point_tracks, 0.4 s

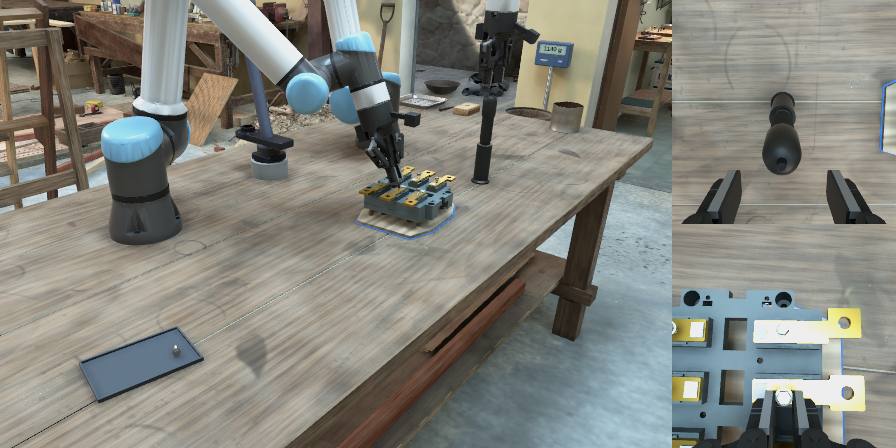R 126 -114 1208, 32 93 21, -57 36 -74, 11. L 387 -365 1365, -1 91 42, -65 31 -69, 56. Camera 520, 1 -91 -42
0: (376.4, 117.6, 1.183)
1: (396.4, 168.8, 1.219)
2: (389.5, 172.9, 1.196)
10: (499.1, 23.1, 1.314)
11: (485.3, 76.8, 1.338)
12: (499.3, 72.8, 1.391)

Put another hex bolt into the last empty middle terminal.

0: (376.4, 119.2, 1.184)
1: (396.1, 170.6, 1.218)
2: (389.9, 174.2, 1.198)
10: (499.0, 23.1, 1.314)
11: (485.3, 76.8, 1.338)
12: (499.3, 72.8, 1.391)
